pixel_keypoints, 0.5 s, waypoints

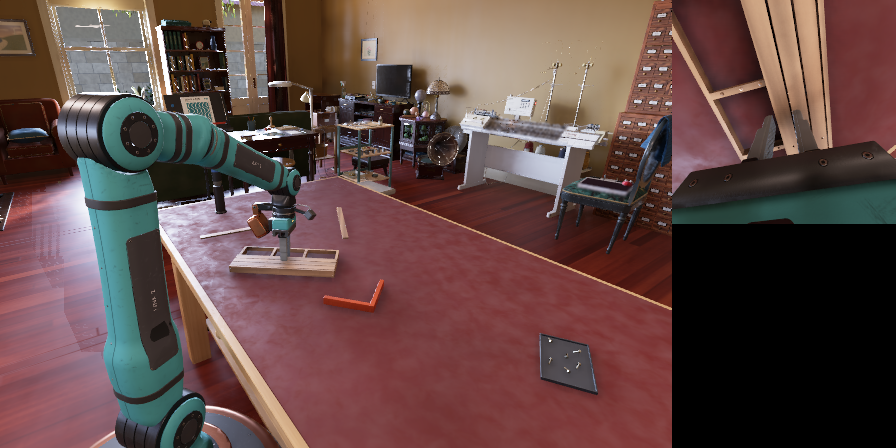R -154 94 1194, -1 97 25, -11 25 -96, 26. Base. Camera 578, 0 -92 -38

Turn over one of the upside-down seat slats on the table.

R448477497450531500446539493
